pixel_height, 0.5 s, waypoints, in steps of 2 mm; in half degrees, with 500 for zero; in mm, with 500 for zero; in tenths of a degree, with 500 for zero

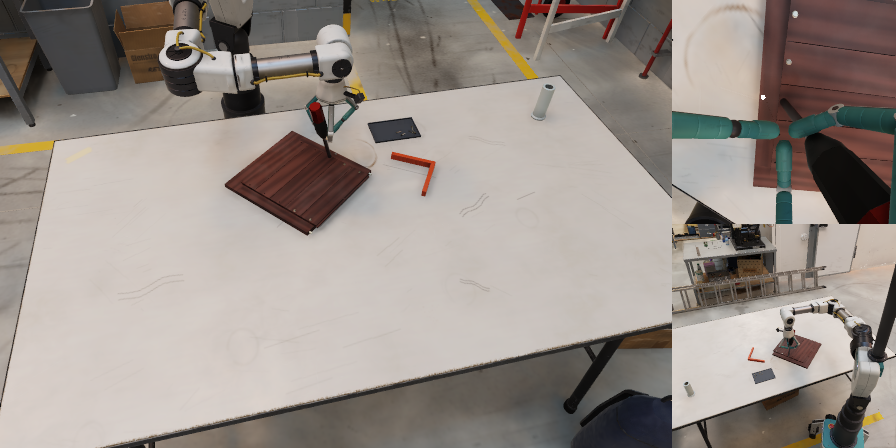R -10 936 1131, -4 100 0, -86 -3 -51, 10, tips 0 -11 167, 10 6 167, -10 6 167. Base. Camera 1783, 1 76 66, 100 -1 0

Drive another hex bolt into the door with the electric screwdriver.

R328137426500500500523t500487500i511507500m489506500 B500500500
